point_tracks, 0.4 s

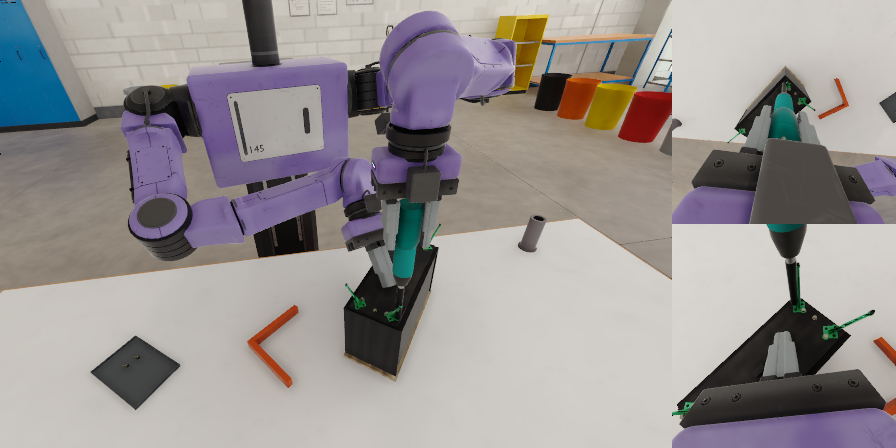R 96 104 566, 32 93 -16, -91 26 -32, 0. L 97 17 420, 4 84 55, -100 8 -4, 37. Base. Camera 1334, -4 -83 -56
0: (364.9, 218.9, 0.585)
1: (391.4, 277.3, 0.569)
2: (382.2, 280.8, 0.562)
10: (414.3, 151.3, 0.354)
11: (385.1, 236.9, 0.419)
12: (425.6, 233.7, 0.421)
base: (0.000, 0.000, 0.000)

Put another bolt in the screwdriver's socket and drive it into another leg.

0: (365.3, 220.5, 0.585)
1: (391.5, 279.1, 0.570)
2: (382.3, 282.5, 0.563)
10: (415.1, 157.8, 0.356)
11: (398.5, 240.5, 0.422)
12: (413.0, 239.4, 0.423)
